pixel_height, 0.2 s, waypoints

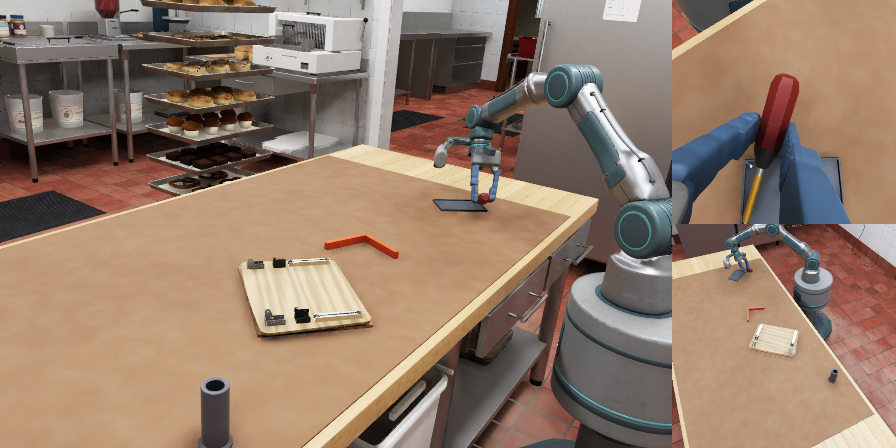R 460 555 1718, -3 88 -48, -99 3 12, 30. Base. Camera 609, 2 36 93, 100 -7 0

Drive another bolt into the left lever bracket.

R476197053501500500470
